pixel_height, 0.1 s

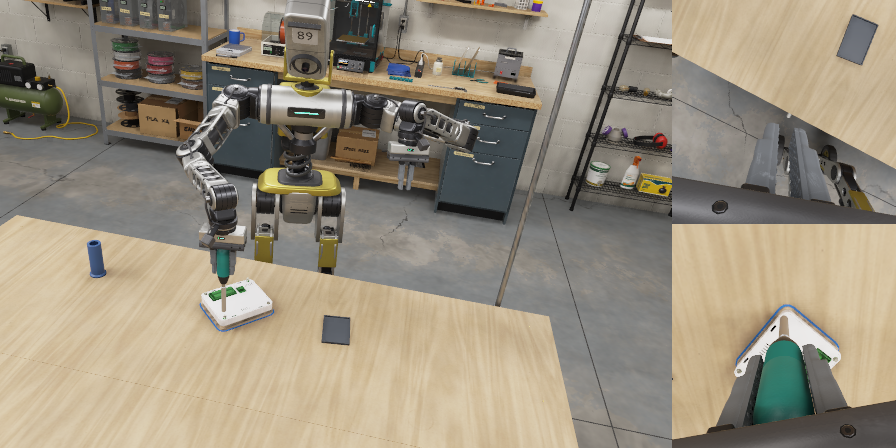R -215 831 1187, 0 100 0, -100 0 3, 34. L 259 668 1435, 1 98 -21, -100 0 -7, 11. Base. Camera 1036, 5 49 87, 100 -9 0

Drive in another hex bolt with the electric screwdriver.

R223269200500500500466 L404184369 B500500500
